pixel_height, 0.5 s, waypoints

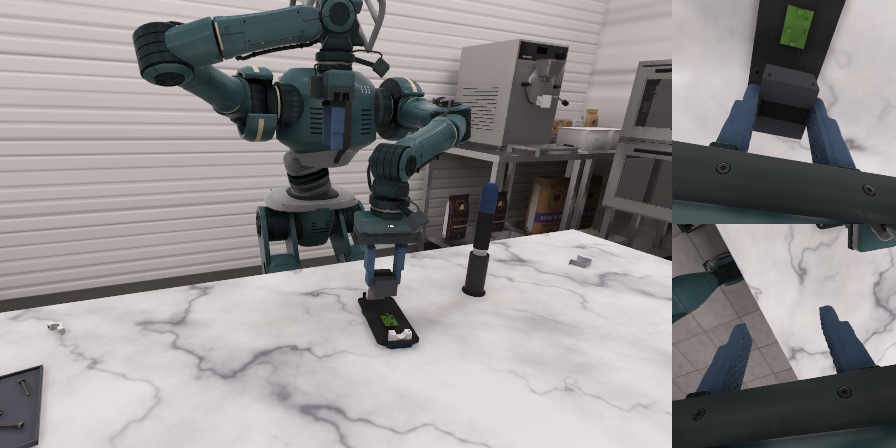R -4 72 733, 0 100 0, 24 0 -97, 60. L 97 302 632, 0 100 0, -98 0 -18, 40. Base. Camera 373, 1 31 95, 100 -4 0

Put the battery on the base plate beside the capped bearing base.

L381289045500500500490 B500500500
